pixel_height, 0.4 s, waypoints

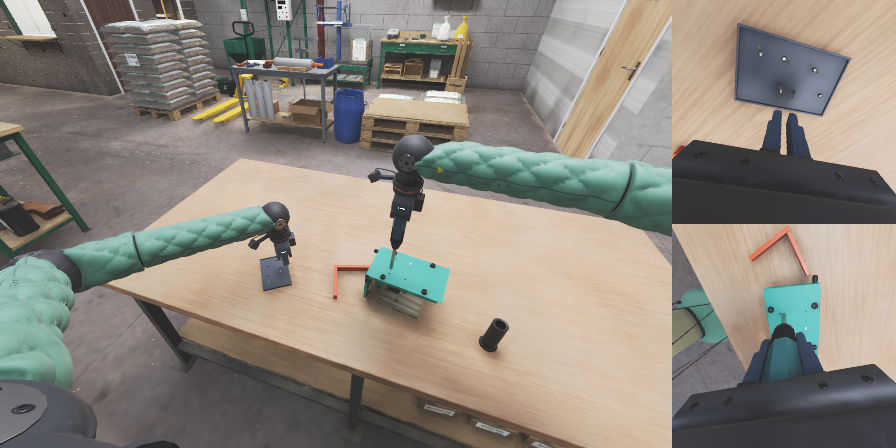R 164 474 560, -1 100 0, 33 0 94, 34. L -176 708 674, 3 99 10, -30 -9 95, 9. Base. Camera 759, 0 63 78, 100 0 0

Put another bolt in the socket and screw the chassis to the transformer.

R397228287500500500466 L281260036488483503510 B500500500
